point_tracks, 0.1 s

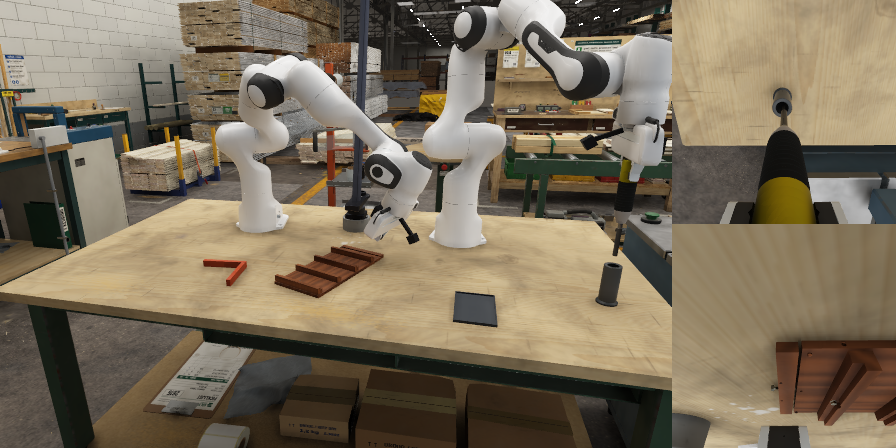R 133 37 1384, -36 76 54, -59 26 -76, 0. L 655 -114 1010, 2 95 32, 26 -31 92, 35. Camera 538, -2 -95 -31
0: (395.6, 204.5, 1.320)
1: (380.2, 234.3, 1.392)
2: (376.8, 236.1, 1.377)
10: (639.5, 116.8, 0.972)
11: (624.9, 169.4, 1.035)
12: (633.3, 174.6, 0.984)

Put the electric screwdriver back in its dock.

0: (395.7, 204.5, 1.320)
1: (380.3, 234.2, 1.392)
2: (376.9, 236.1, 1.377)
10: (639.1, 119.3, 0.972)
11: (625.3, 172.0, 1.032)
12: (632.5, 176.5, 0.988)
